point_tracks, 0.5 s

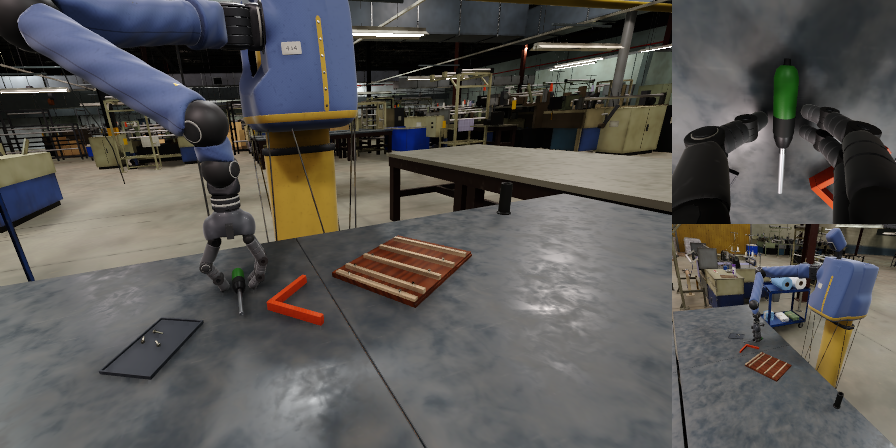R -232 134 755, 5 95 32, 95 -14 28, 42, tips 0 -33 177, 15 32 178, -15 32 178. Base. Camera 374, -6 -95 -31
0: (229.7, 231.9, 0.718)
1: (223.5, 281.8, 0.747)
2: (250.7, 276.9, 0.764)
3: (0.000, -0.033, 0.177)
4: (0.015, 0.032, 0.178)
5: (-0.015, 0.032, 0.178)
base: (0.000, 0.000, 0.000)

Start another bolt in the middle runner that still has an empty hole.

0: (229.9, 232.8, 0.718)
1: (227.5, 282.1, 0.749)
2: (247.3, 278.4, 0.762)
3: (0.000, -0.023, 0.177)
4: (0.015, 0.023, 0.178)
5: (-0.015, 0.024, 0.178)
